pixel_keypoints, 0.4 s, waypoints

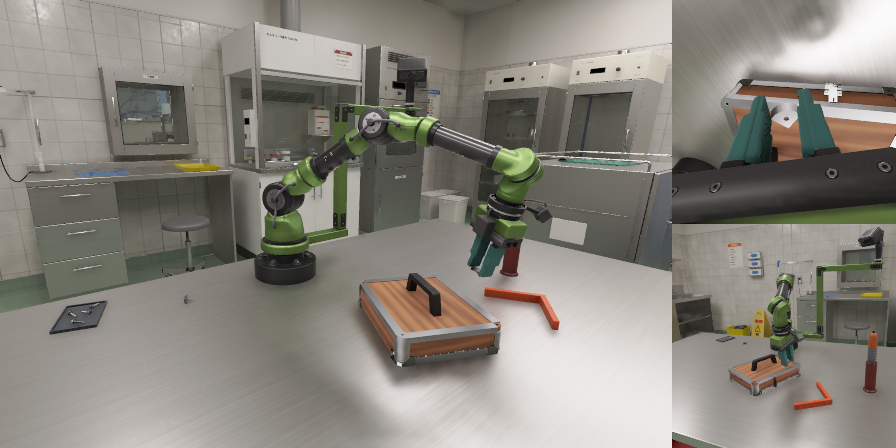R 307 89 763, -17 88 44, 32 47 -82, 28. Camera 386, 1 -97 -25

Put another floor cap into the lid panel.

R683506385662587379665602374
